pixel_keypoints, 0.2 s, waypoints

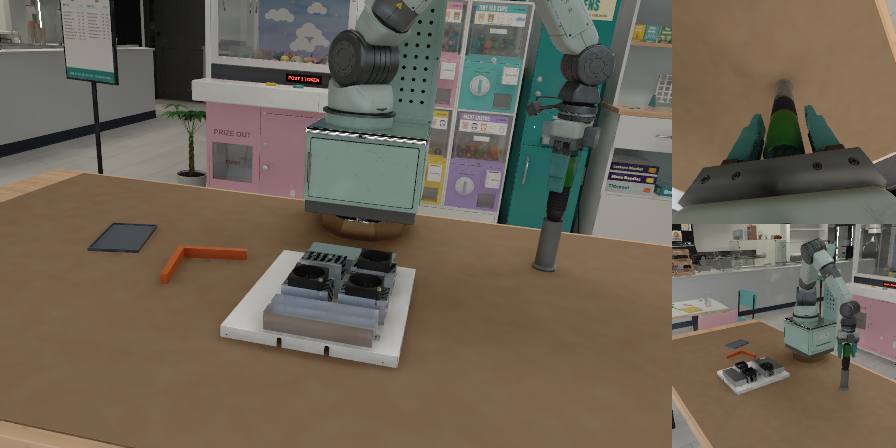R 443 -81 1069, -7 94 33, 64 -21 74, 56. Camera 428, 7 -94 -33

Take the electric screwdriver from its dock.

R735354503715448505727441501
